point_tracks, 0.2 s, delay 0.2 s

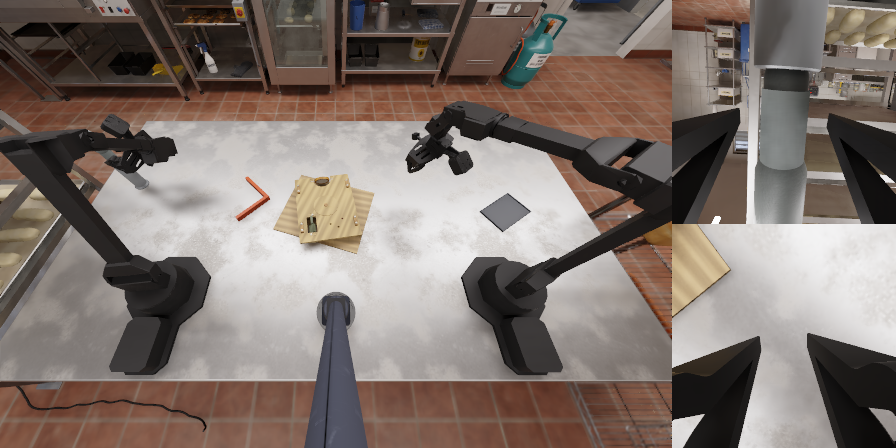R 241 -170 687, -11 38 92, 76 -56 33, 30. L -714 -218 715, -98 9 15, 0 87 -50, 56. Head 0 60. Camera 1412, 0 -50 -87
0: (433.9, 139.1, 0.577)
1: (408.2, 171.4, 0.678)
2: (418.8, 163.6, 0.695)
10: (143.4, 149.6, 0.696)
11: (105.3, 163.6, 0.696)
12: (117.2, 146.5, 0.734)
head: (0.001, 1.046)

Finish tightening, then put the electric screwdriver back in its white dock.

0: (433.9, 139.1, 0.577)
1: (408.2, 171.4, 0.679)
2: (418.8, 163.6, 0.695)
10: (154.1, 147.9, 0.691)
11: (115.6, 161.7, 0.691)
12: (127.2, 144.5, 0.729)
